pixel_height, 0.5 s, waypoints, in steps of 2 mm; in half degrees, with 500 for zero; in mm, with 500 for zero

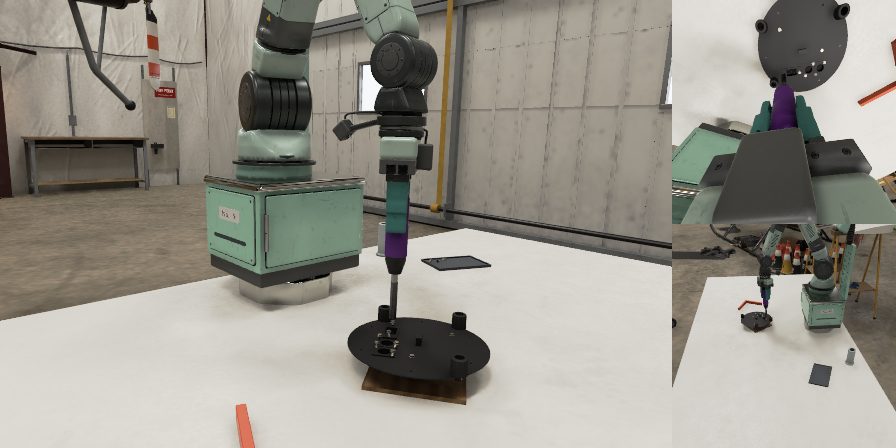R 92 130 704, 0 100 0, -20 0 -98, 34. Camera 1091, 0 19 98, 100 -2 0

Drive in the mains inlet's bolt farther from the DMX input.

R396224478500500500466
